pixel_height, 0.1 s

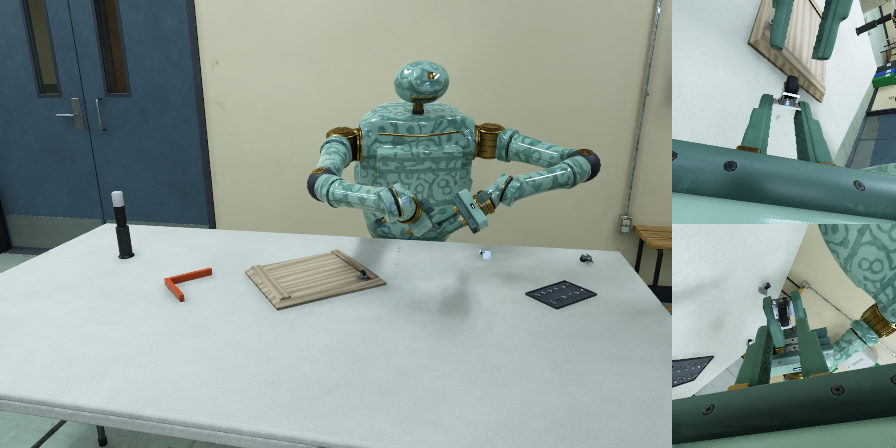R 240 413 1289, 55 46 70, -37 -61 70, 24. L 270 446 1334, -87 49 -3, -37 -61 70, 23. Base. Camera 578, -1 30 95, 100 2 0

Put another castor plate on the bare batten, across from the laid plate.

R433223159500499500500 L438228133500500500477
